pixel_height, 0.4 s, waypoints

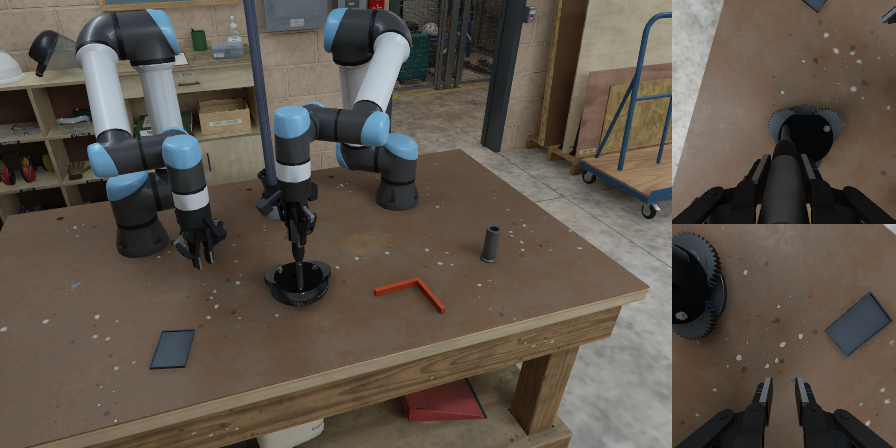R -327 675 951, 0 100 1, -64 1 -77, 24. L -101 624 969, -1 100 -5, -64 3 77, 34. Camera 825, -1 52 85, 100 1 0

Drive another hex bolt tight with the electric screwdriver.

R202256150 L296236194500500500490
